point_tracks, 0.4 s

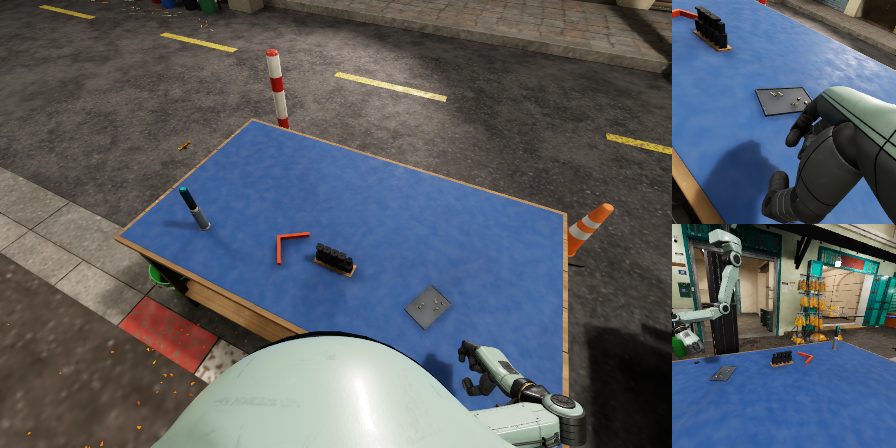R 362 419 823, -35 56 75, 2 -80 60, 22, tips 22 28 129, 22 85 131, 8 52 90, -13 48 79. Base. Camera 989, 0 -61 -79
0: (494.0, 361.5, 0.732)
1: (463.5, 377.9, 0.810)
2: (459.9, 361.7, 0.835)
3: (0.022, 0.028, 0.129)
4: (0.022, 0.085, 0.131)
5: (0.008, 0.052, 0.090)
6: (-0.013, 0.048, 0.079)
base: (0.000, 0.000, 0.000)

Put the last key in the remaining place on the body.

0: (504.4, 380.3, 0.745)
1: (474.4, 395.8, 0.821)
2: (469.9, 379.2, 0.847)
3: (0.022, 0.027, 0.129)
4: (0.022, 0.084, 0.131)
